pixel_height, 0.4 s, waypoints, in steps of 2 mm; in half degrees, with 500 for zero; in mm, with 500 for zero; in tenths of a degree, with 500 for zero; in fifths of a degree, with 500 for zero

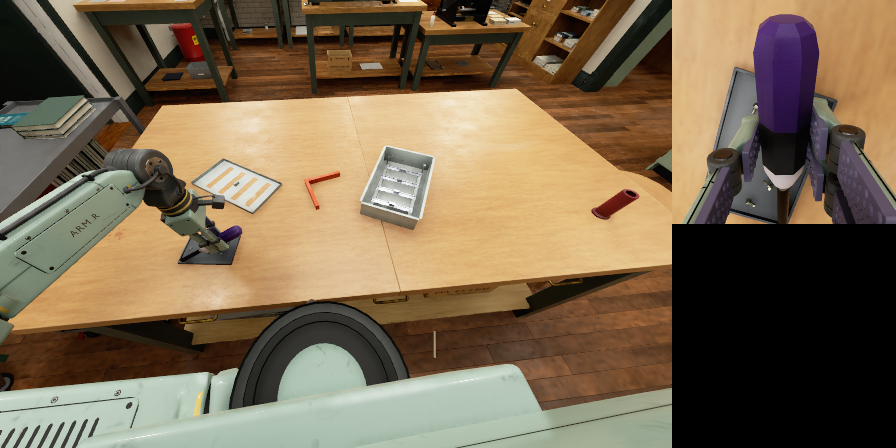R -314 502 314, 10 99 4, 29 1 -96, 30. Base. Head -8 54. Camera 1326, 0 81 59, 100 0 0

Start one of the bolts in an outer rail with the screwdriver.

R214240412499501500470 B500500500
